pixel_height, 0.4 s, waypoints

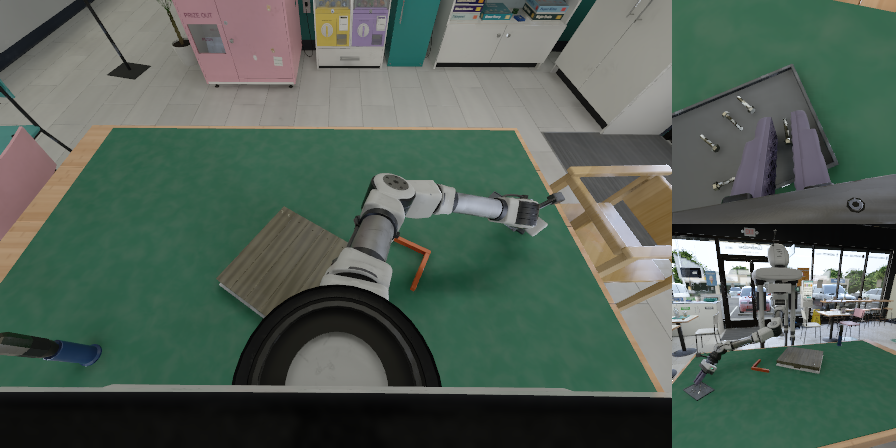R 585 676 447, 60 70 39, 55 0 -84, 13. Base. Camera 706, 0 85 53, 100 0 0

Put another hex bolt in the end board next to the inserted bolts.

R520220017500499500500 B500500500
